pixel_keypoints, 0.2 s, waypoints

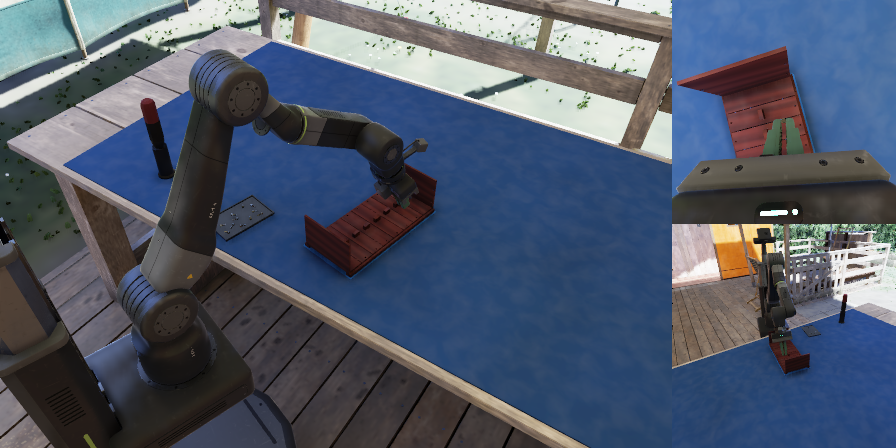R 160 -55 1351, 30 48 83, 58 60 -56, 6. Base. Camera 958, -2 -73 -68

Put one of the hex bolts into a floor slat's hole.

R561437512572472508578477511 B500500500
